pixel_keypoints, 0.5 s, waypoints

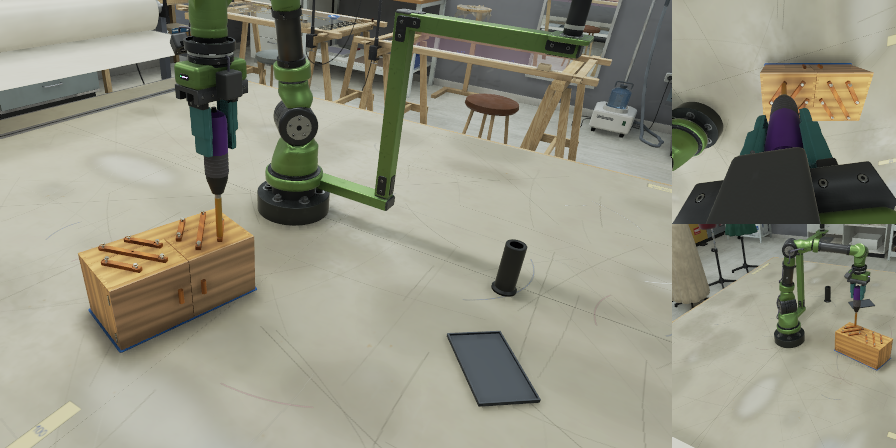R -183 -123 773, -6 87 50, -59 37 -72, 37. Camera 1348, 6 -86 -51

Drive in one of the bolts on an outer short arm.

R375256499392370494369383504
